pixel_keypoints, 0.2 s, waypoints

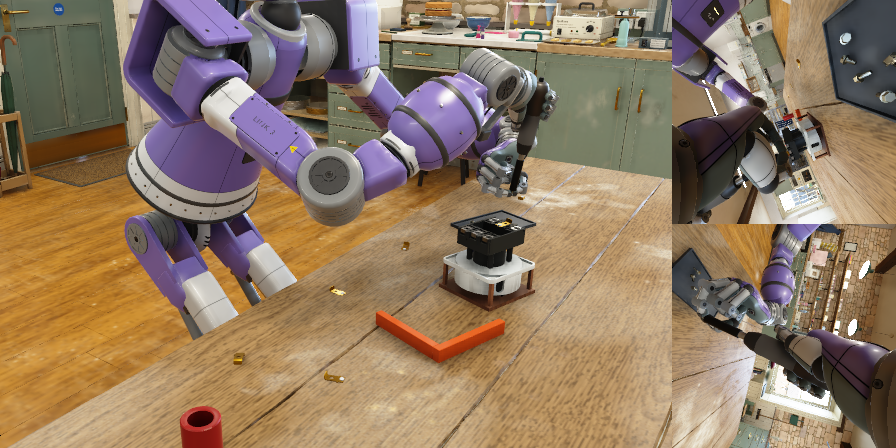R 385 -179 1156, 89 36 27, -10 -41 90, 0, tips 64 96 79, 21 38 83, 6 33 75, -11 30 69. L 324 -53 1226, 25 59 -77, 96 -7 26, 0, tips 18 -41 106, 19 -54 107, 7 -45 63, -10 -44 56. Base. Camera 1254, 0 -93 -36

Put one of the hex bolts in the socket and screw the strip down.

R664299500724345500719340500t500499501i500500497m500502497r500502497 L650399497681455501671456501t503483489i504518485m500500500r500500500 B500500500
